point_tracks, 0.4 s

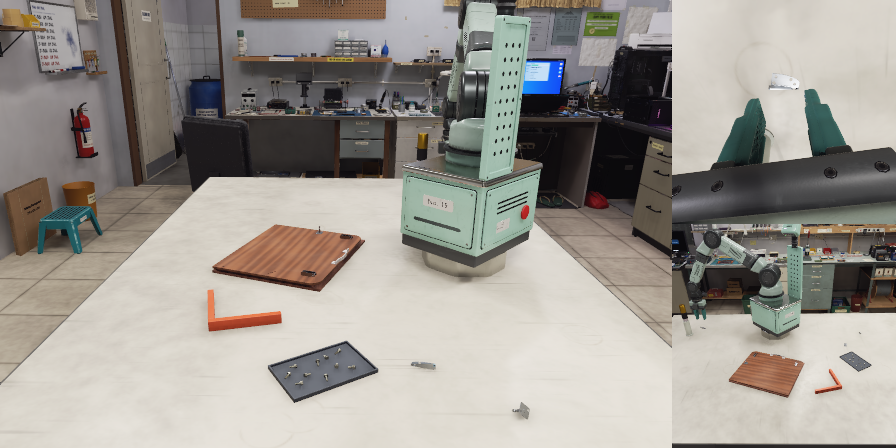R 376 -156 1682, 0 94 33, -10 33 -94, 40. Camera 487, 1 -94 -33
0: (452.2, 139.2, 1.643)
1: (448.4, 173.5, 1.711)
2: (450.3, 177.8, 1.654)

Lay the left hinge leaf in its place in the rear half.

0: (451.2, 142.7, 1.648)
1: (444.8, 176.8, 1.715)
2: (452.1, 181.2, 1.659)
